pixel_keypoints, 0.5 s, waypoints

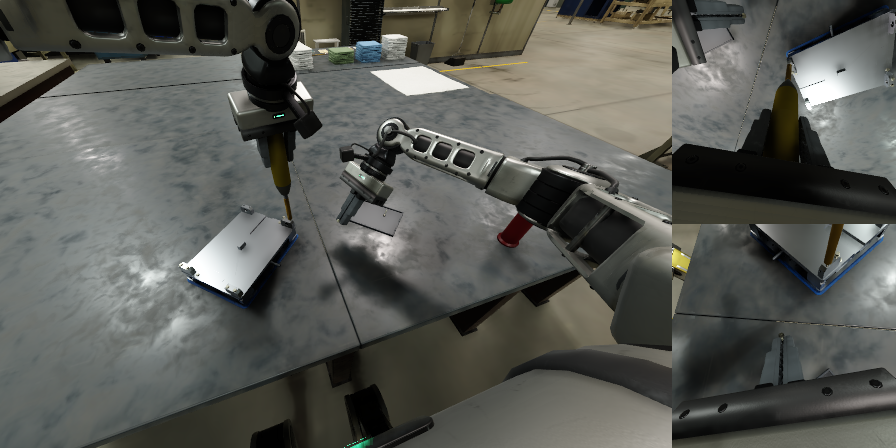R 18 -13 550, -50 80 33, -59 -59 55, 2. L -108 -126 435, -15 45 88, -88 35 -33, 34. Base. Head -18 47. Camera 460, 0 -68 -73

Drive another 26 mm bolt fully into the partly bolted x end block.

R525460444480511411479504408 L435308500436401513447396487 B500500500 E500500
